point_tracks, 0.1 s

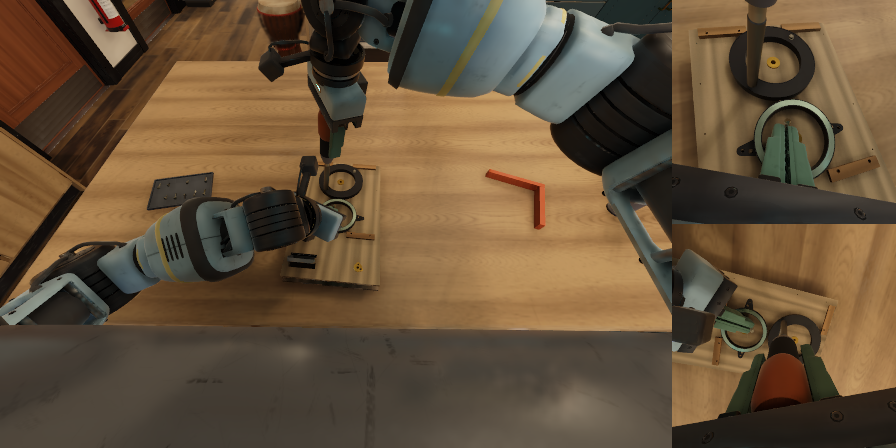R -10 -149 427, -8 45 89, -36 -84 40, 37. L -12 -26 511, 34 -10 94, 86 43 -26, 2. Base. Camera 474, 0 -51 -86
0: (334.6, 73.7, 0.320)
1: (334.8, 152.3, 0.415)
2: (323.9, 130.2, 0.438)
10: (304.1, 215.2, 0.399)
11: (333.8, 213.3, 0.509)
12: (325.2, 209.1, 0.514)
base: (0.000, 0.000, 0.000)

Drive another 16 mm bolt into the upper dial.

0: (334.4, 74.2, 0.321)
1: (331.2, 145.1, 0.424)
2: (327.3, 137.2, 0.432)
10: (304.4, 217.5, 0.408)
11: (332.2, 216.3, 0.519)
12: (324.5, 212.5, 0.524)
